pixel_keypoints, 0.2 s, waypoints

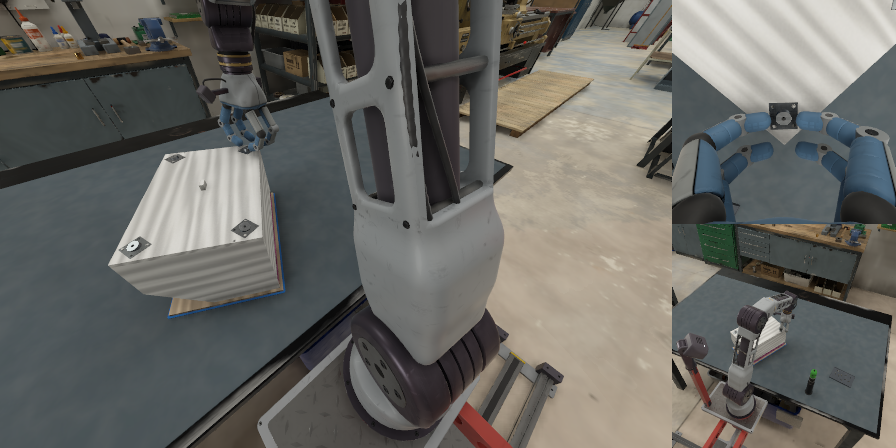R -199 -185 547, -5 75 66, -86 -37 35, 24, tips 18 -20 131, 18 20 130, -18 20 131, -18 -20 131. Base. Camera 426, 0 -70 -72

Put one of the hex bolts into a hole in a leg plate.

R406289490425380488410372496t500499500i500500500m500499500r500500500 B500500500
